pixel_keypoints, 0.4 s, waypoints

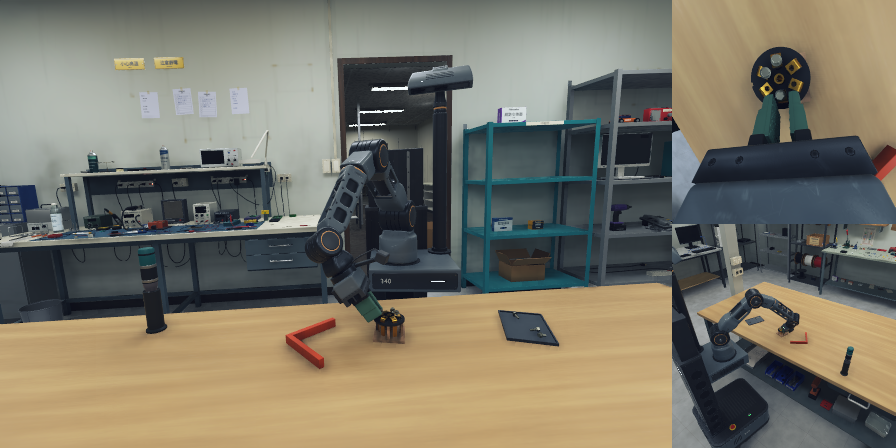R 84 200 745, 59 80 -1, -21 15 -97, 15. Base. Camera 369, -4 -99 -15

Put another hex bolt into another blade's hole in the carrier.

R502556500535614499533623499 B500500500
